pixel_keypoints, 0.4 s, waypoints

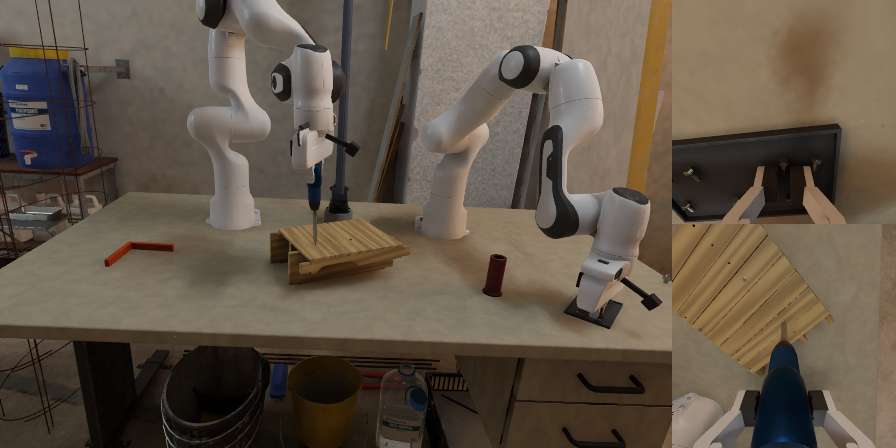R -51 -115 1032, 0 94 33, -26 32 -91, 37. L 607 201 1014, -5 94 34, -75 19 -63, 9. Camera 515, 5 -94 -33

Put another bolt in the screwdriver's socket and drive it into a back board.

R484350499485424495479430503 L771558500757629503759626497
